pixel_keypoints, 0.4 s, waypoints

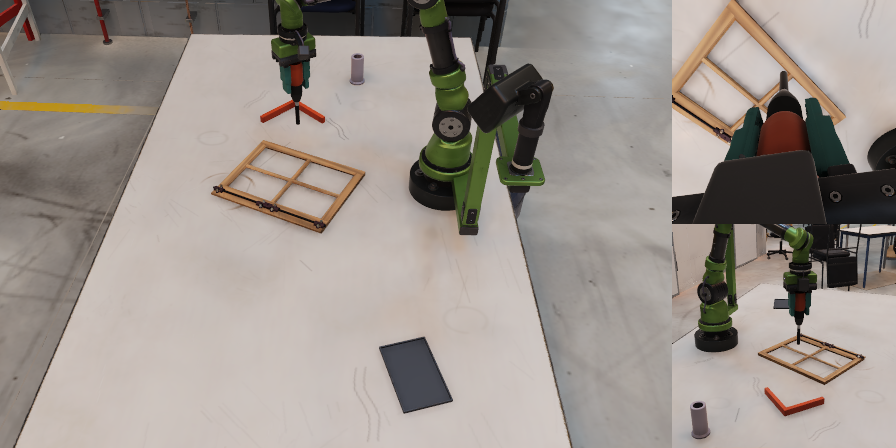R -99 -342 1549, 1 72 69, 87 -34 35, 38. Camera 1043, -1 -72 -69

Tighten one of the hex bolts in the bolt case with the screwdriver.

R424290437426361443430354438
